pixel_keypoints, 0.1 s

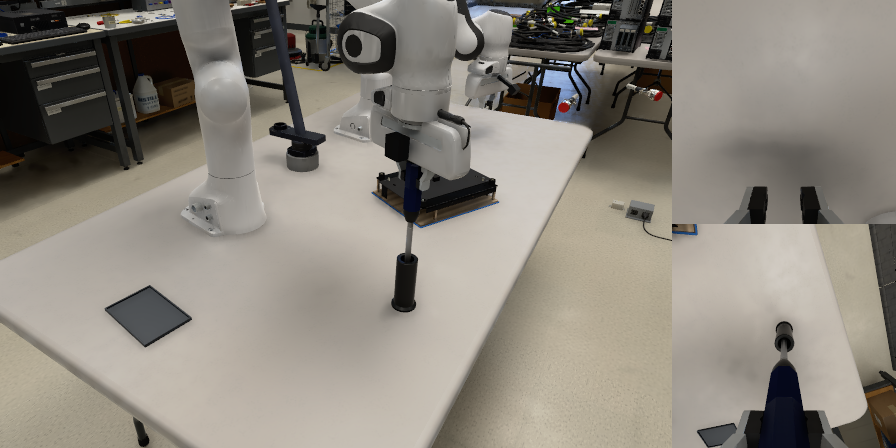R 129 -77 802, 1 86 51, 55 42 -72, 29. L 504 -403 1618, 1 86 51, -79 32 -52, 24. Camera 1375, -1 -86 -51

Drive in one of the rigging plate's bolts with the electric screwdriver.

R583294487573401476581407501 L654264500
